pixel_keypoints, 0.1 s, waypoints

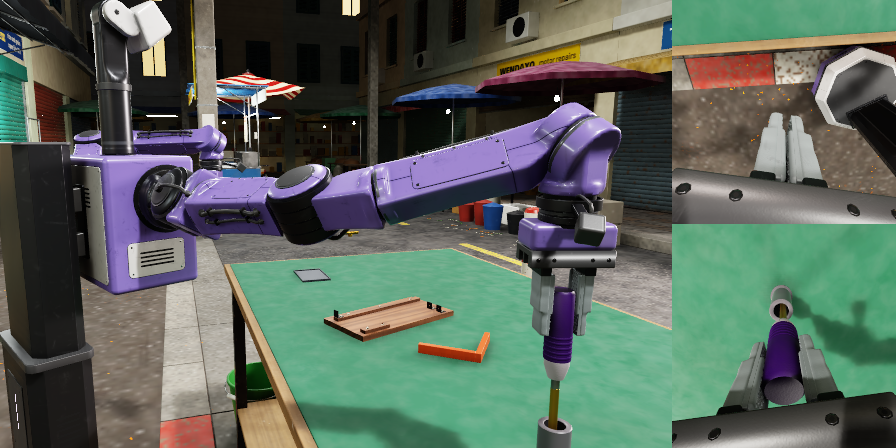R 266 117 611, 0 98 19, -100 0 0, 31. L -368 -38 1537, 1 99 15, 6 15 -99, 7. Base. Camera 1203, 0 -99 -15

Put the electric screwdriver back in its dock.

R725566518735708516701709515 L376420501377481498378479504 B500500500
